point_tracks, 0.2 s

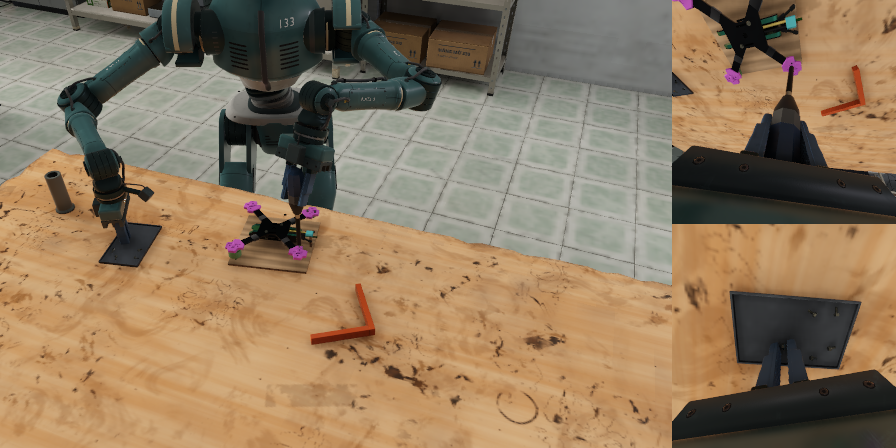R -514 31 1362, 0 77 63, 15 62 -77, 11. L -87 -57 1170, -25 93 29, 83 36 -43, 34. Base. Camera 905, 0 -77 -63
0: (111.2, 195.9, 1.286)
1: (124.7, 231.6, 1.373)
2: (122.9, 239.7, 1.350)
10: (306.9, 140.4, 1.136)
11: (303.9, 200.4, 1.159)
12: (283.2, 191.6, 1.182)
base: (0.000, 0.000, 0.000)

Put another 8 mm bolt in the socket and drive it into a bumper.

0: (109.7, 195.2, 1.284)
1: (123.6, 229.7, 1.376)
2: (121.2, 240.5, 1.344)
10: (306.9, 139.8, 1.135)
11: (297.3, 197.0, 1.165)
12: (289.7, 193.8, 1.174)
